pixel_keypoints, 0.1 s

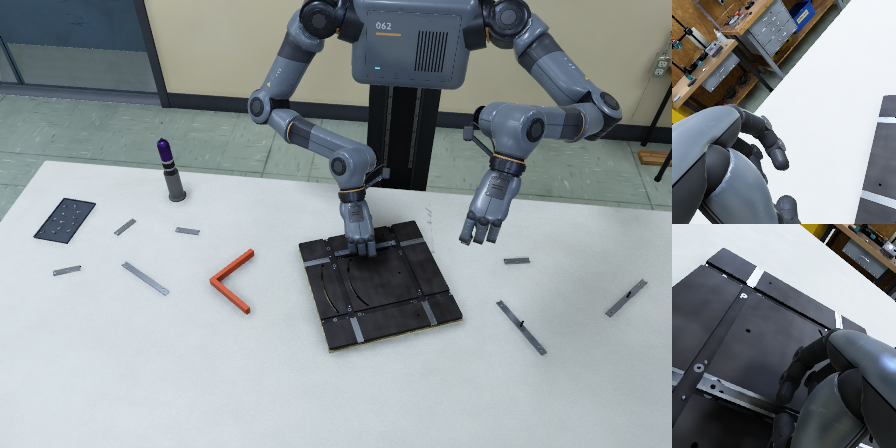R 75 63 1394, 11 66 74, 9 74 -67, 1, tips 17 32 108, 25 56 109, 6 44 69, -13 41 61. L 270 21 1097, 0 68 73, 43 -66 61, 12, tips 18 -27 108, 26 -66 109, 6 -44 75, -13 -40 67. Base. Camera 1087, 0 -69 -73

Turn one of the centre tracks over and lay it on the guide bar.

R526490503529536501530542505t501503499i500498499m500500500r500500500 L649448500640505502635525498t500501499i500500500m500500500r500500500
